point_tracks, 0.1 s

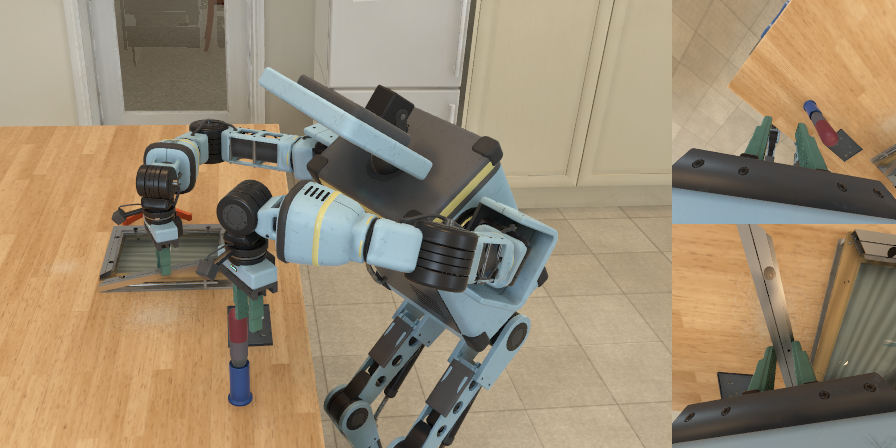R -383 94 1737, -3 88 47, -44 -44 79, 23. L -146 157 1309, -3 88 48, -60 -40 69, 34. Base. Camera 1043, 4 -88 -48
0: (158.9, 217.7, 1.681)
1: (165.5, 270.1, 1.720)
2: (160.3, 260.8, 1.754)
10: (245.8, 255.3, 1.252)
11: (239.3, 309.2, 1.328)
12: (256.1, 324.6, 1.290)
base: (0.000, 0.000, 0.000)

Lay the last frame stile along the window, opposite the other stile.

0: (157.9, 212.2, 1.720)
1: (162.2, 261.1, 1.768)
2: (161.6, 256.6, 1.785)
10: (245.9, 255.2, 1.252)
11: (239.4, 309.2, 1.328)
12: (256.2, 324.6, 1.290)
